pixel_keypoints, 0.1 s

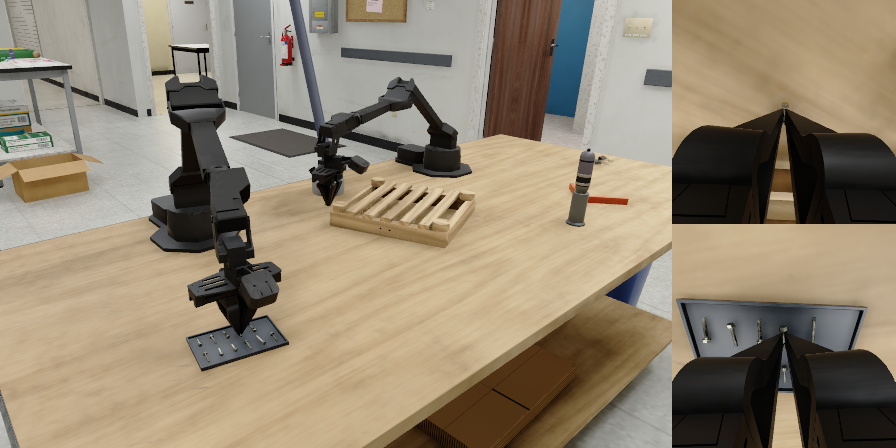R -165 180 882, 0 92 39, 82 -22 53, 2. L -18 -62 1466, 0 93 38, 44 -34 83, 2. Camera 512, 0 -93 -37

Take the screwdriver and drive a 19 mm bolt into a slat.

R398562500398658502407653498 L493405500493465498492467503
